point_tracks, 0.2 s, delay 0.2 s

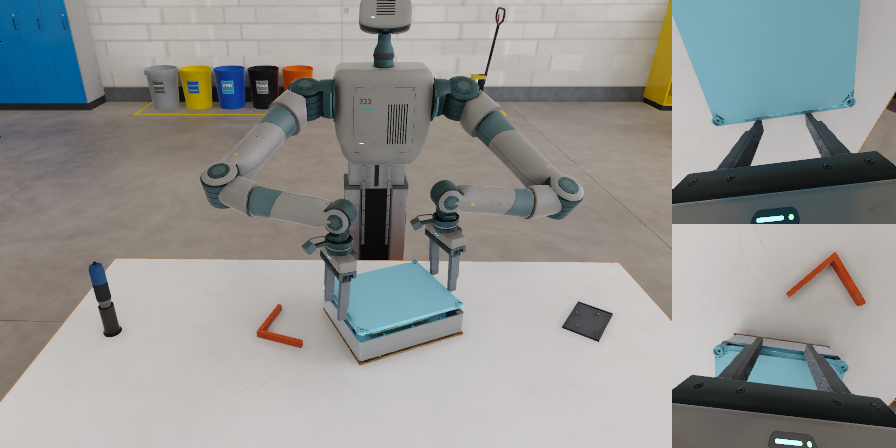R -1 214 1318, -4 90 44, -38 -42 82, 78. L 303 154 1427, 6 87 48, -38 -43 82, 78. Base. Camera 896, -1 -89 -46
0: (336.6, 265.3, 1.265)
1: (341.9, 315.4, 1.277)
2: (327.7, 294.7, 1.358)
10: (443.5, 241.3, 1.369)
11: (432.4, 268.7, 1.468)
12: (451.7, 286.6, 1.387)
base: (0.000, 0.000, 0.000)

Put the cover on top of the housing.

0: (340.8, 269.5, 1.275)
1: (348.4, 318.6, 1.289)
2: (333.8, 298.0, 1.370)
10: (441.1, 245.0, 1.373)
11: (428.1, 272.9, 1.469)
12: (447.3, 290.8, 1.388)
base: (0.000, 0.000, 0.001)
